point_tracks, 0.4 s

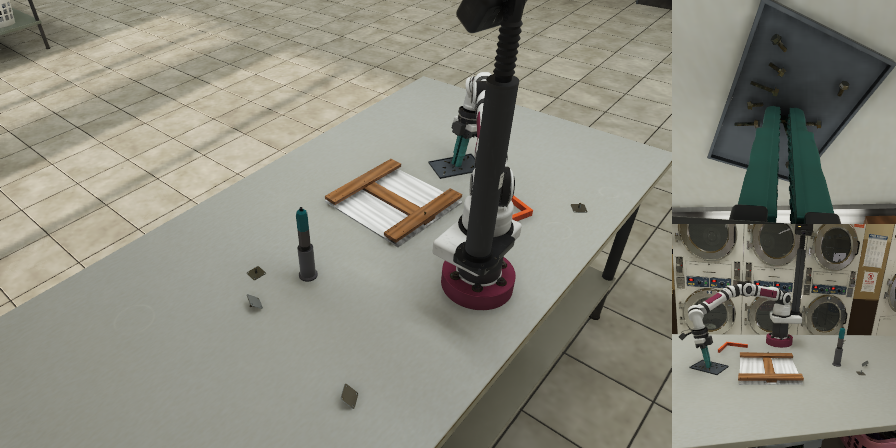R 379 -195 1750, -13 84 52, 55 50 -67, 6. Camera 975, -5 -78 -62
0: (465.5, 125.0, 1.688)
1: (453.1, 159.0, 1.759)
2: (458.9, 162.5, 1.742)

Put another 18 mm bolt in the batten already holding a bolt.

0: (464.6, 122.3, 1.674)
1: (452.8, 157.4, 1.742)
2: (456.8, 160.1, 1.727)
